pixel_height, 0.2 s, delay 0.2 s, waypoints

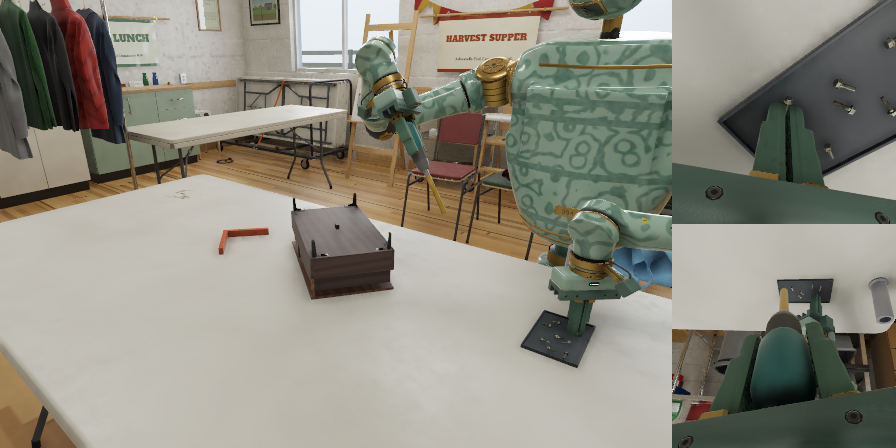R 161 192 909, 37 82 -43, 54 19 82, 34. L 452 500 724, 0 100 0, -100 0 -3, 2. Base. Camera 515, 0 36 93, 100 1 0

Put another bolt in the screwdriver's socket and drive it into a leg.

R415147324501500501466 L575321026500500500499 B500501500
